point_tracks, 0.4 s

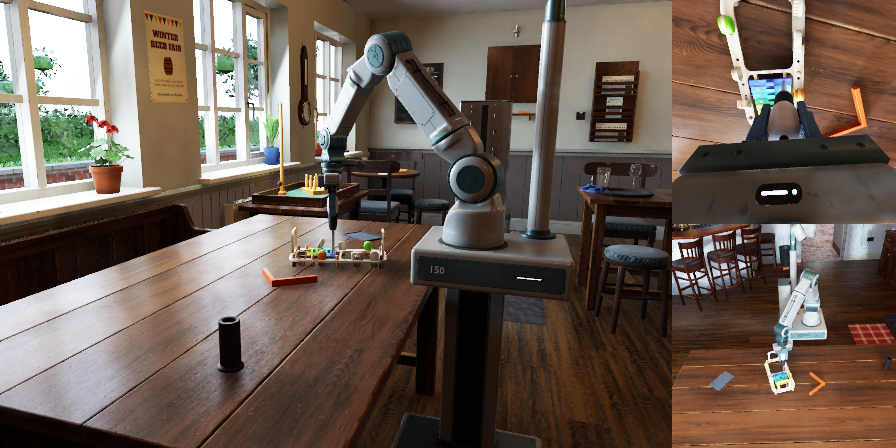R -11 -40 1596, 0 98 19, -4 19 -98, 34. Base. Camera 444, 0 -98 -19
0: (331.7, 171.9, 1.572)
1: (332.0, 208.7, 1.622)
2: (331.2, 211.7, 1.569)
base: (0.000, 0.000, 0.000)

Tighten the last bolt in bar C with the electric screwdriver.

0: (332.1, 173.6, 1.574)
1: (332.2, 211.3, 1.607)
2: (331.9, 212.4, 1.587)
